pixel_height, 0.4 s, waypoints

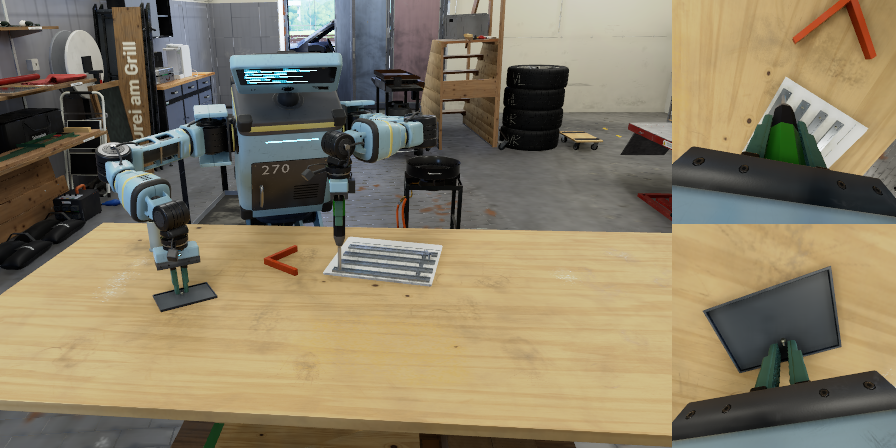R -428 666 1306, 1 100 0, -91 1 -42, 12. L -2 513 1412, -1 100 0, -2 0 100, 33. Base. Camera 681, -1 35 94, 100 2 0

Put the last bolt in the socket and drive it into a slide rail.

R180288014500500500492 L338220161500500500467 B500500500
